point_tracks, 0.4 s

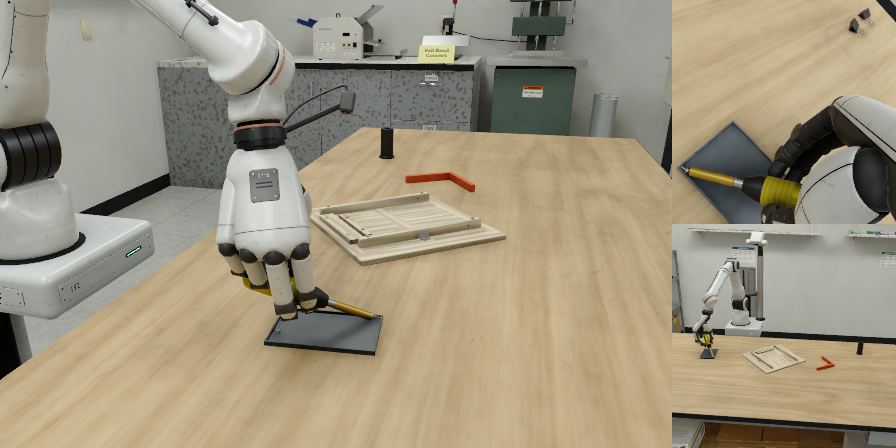R -51 86 752, 8 75 66, 7 66 -75, 25, tips 21 44 176, 34 91 178, 9 89 178, -14 61 79, -32 60 72. Base. Camera 1167, -1 -94 -34
0: (284.2, 219.8, 0.673)
1: (296.3, 275.2, 0.769)
2: (296.9, 300.4, 0.735)
3: (0.021, 0.044, 0.176)
4: (0.034, 0.091, 0.178)
5: (0.009, 0.089, 0.178)
6: (-0.014, 0.061, 0.079)
7: (-0.032, 0.060, 0.072)
base: (0.000, 0.000, 0.000)

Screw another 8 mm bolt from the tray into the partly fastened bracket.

0: (286.7, 219.0, 0.674)
1: (298.8, 278.5, 0.765)
2: (299.1, 295.2, 0.742)
3: (0.024, 0.067, 0.169)
4: (0.031, 0.079, 0.174)
5: (0.008, 0.077, 0.174)
6: (-0.015, 0.061, 0.079)
7: (-0.031, 0.060, 0.072)
